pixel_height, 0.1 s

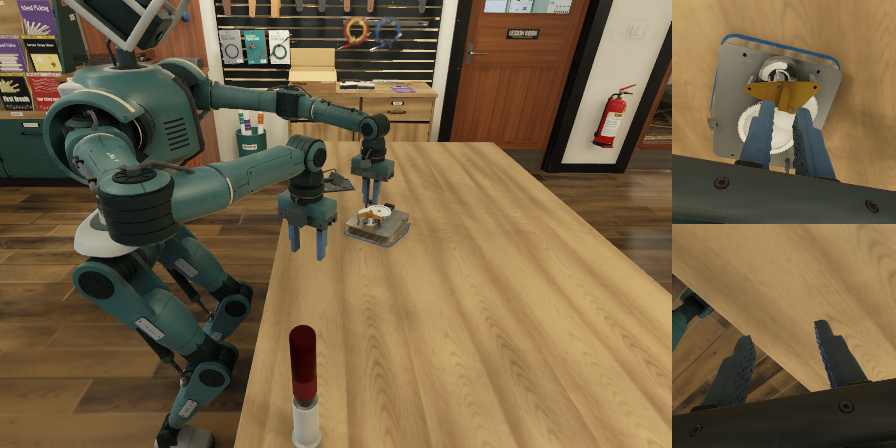R -53 445 666, -1 100 0, 87 1 -48, 52. L 104 485 986, 0 100 0, -86 0 51, 18. Base. Camera 605, 1 50 87, 100 -1 0

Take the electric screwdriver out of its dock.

R307235192 L370188153 B500500500
